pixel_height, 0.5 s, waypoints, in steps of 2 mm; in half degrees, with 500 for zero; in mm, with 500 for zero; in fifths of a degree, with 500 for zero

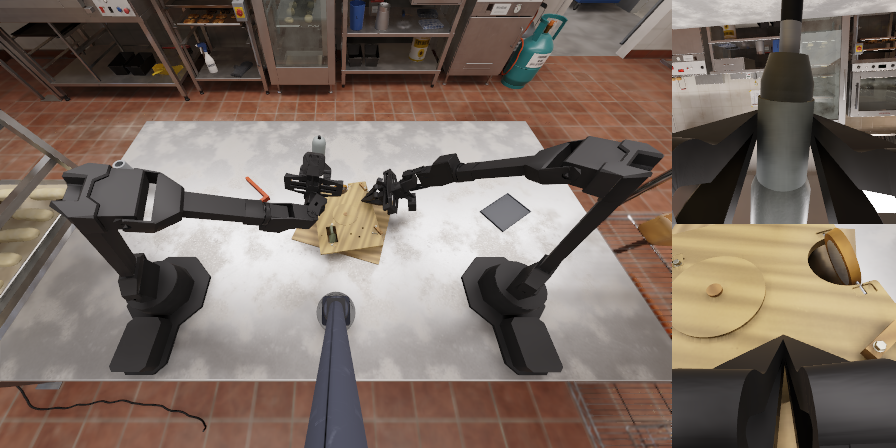R 97 603 439, -74 67 8, 12 0 99, 0. L -51 468 470, 7 15 99, -99 -11 9, 29. Head 0 60. Camera 1412, 0 87 50, 100 0 0

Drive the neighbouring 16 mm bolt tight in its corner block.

R364199405501499500500 L317163472500500500490
